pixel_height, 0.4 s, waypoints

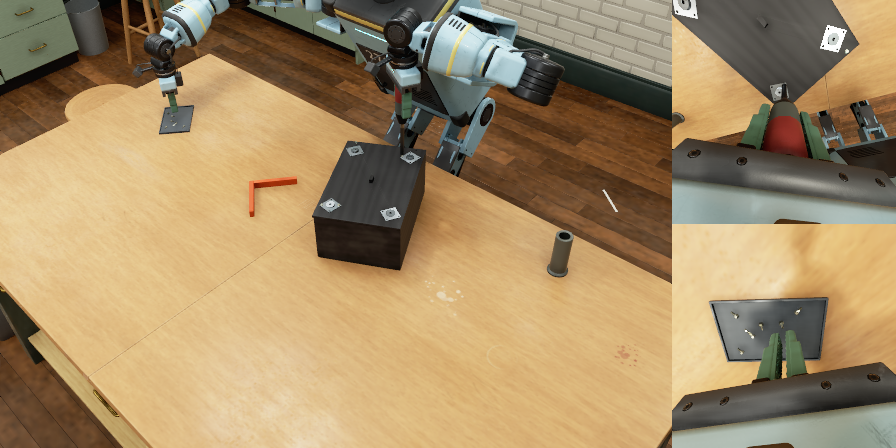R -584 1172 1895, 0 100 0, -25 0 97, 7. L 107 922 1435, 0 100 0, -26 0 96, 36. Base. Camera 1210, -4 67 74, 100 6 0

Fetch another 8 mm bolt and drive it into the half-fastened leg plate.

R175111020500502500501 L402108284500500500465
